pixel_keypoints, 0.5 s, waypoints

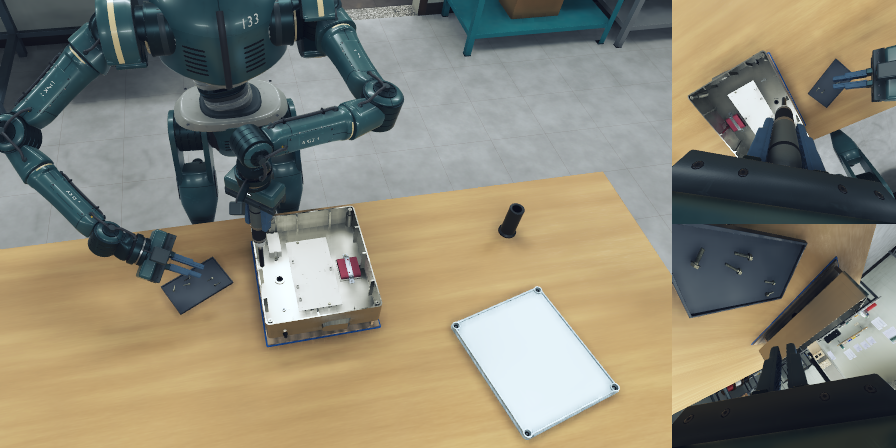R -321 107 1312, 84 36 42, 27 -93 25, 9. L -160 -6 1167, -5 63 78, -88 -40 27, 30. Base. Camera 1978, 4 -62 -79

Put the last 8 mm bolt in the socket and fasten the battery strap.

R311544481345578519355562511 L480431517474488511483492519 B500500500
